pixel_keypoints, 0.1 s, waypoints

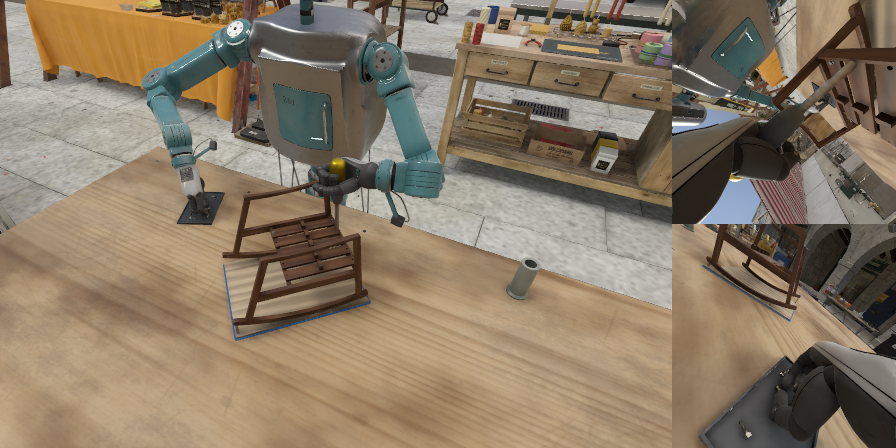R -376 -37 1085, 17 76 62, 19 60 -78, 0, tips 18 35 106, 18 58 108, 7 43 74. L -51 -80 756, -93 28 -24, 36 58 -73, 0, tips 36 -63 103, 20 -36 70, 6 -35 69. Base. Camera 678, 1 -76 -65

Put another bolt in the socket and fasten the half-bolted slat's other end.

R353429499371478497370482503t500501501i500499500m500500499 L528419503476444503472437502t499498499i501489485m500488489 B500500500
